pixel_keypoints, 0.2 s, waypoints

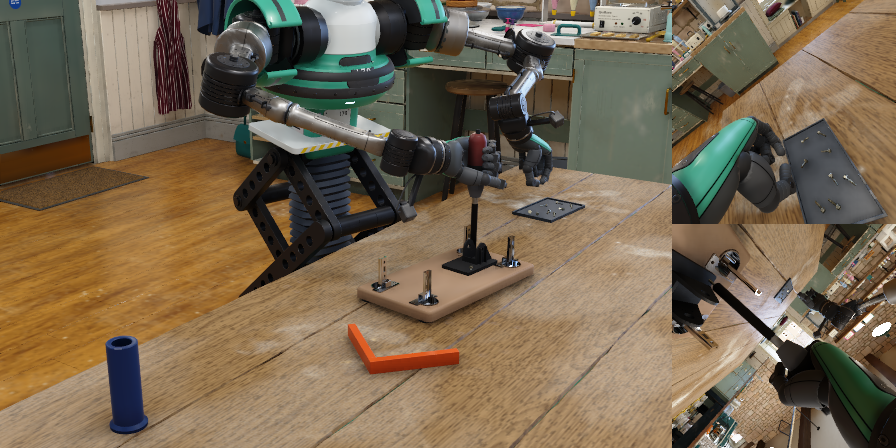R 311 -87 1597, 98 14 -15, 17 -9 98, 0, tips 35 63 103, 20 37 70, 5 35 70, -9 30 67, -21 29 66. L 449 -82 2017, 7 96 26, -62 25 -74, 4, tips 17 -33 106, 18 -61 108, 6 -43 74, -10 -40 66, -22 -39 60. Base. Camera 594, -1 -95 -31

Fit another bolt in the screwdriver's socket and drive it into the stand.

R607413501674427501673427501t499502499i501507487m500508486r499510483l500511482 L699364500697446499703441501t500500500i501501500m500500500r500500499l500500500 B500500500
